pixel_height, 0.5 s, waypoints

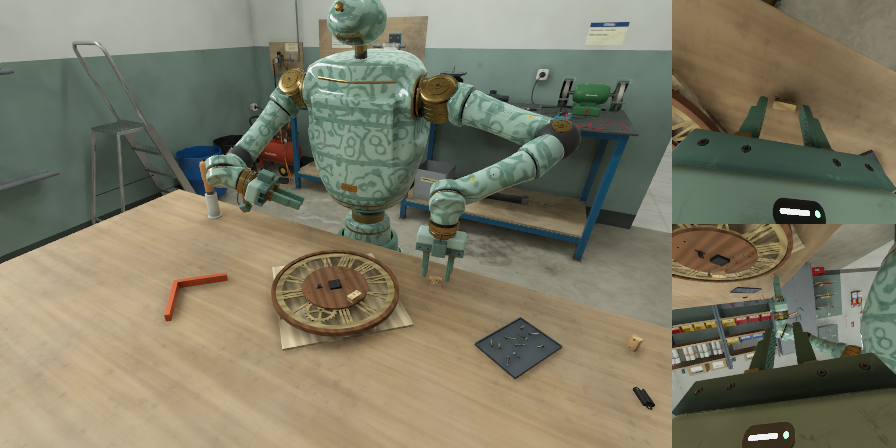R -105 387 816, 92 35 -17, 16 6 99, 25. L 248 547 721, 0 100 0, 93 -1 -36, 45. Base. Camera 578, -1 49 87, 100 1 0

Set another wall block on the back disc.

R296201191 L435276018500501500500 B500500500
